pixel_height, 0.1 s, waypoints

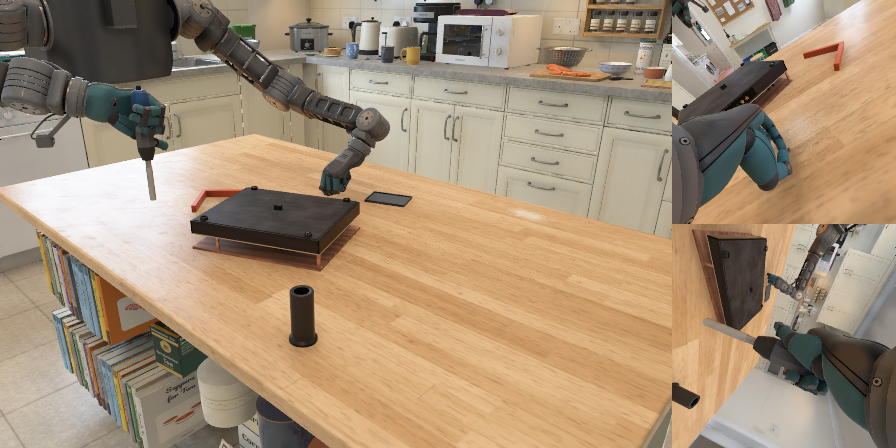R -286 212 915, 84 33 -42, 44 4 90, 0, tips 65 96 78, 21 32 75, 5 29 62, -11 30 64. L -10 508 1430, -10 99 9, 75 2 67, 0, tips 18 -41 105, 19 -54 107, 7 -44 65, -10 -42 57. Base. Camera 521, 0 38 92, 100 1 0

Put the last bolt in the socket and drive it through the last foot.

R167133309501500501500t499499502i500501495m500503496r500503496 L333195015500499500500t501495497i501505497m500500498r500499498 B500500500
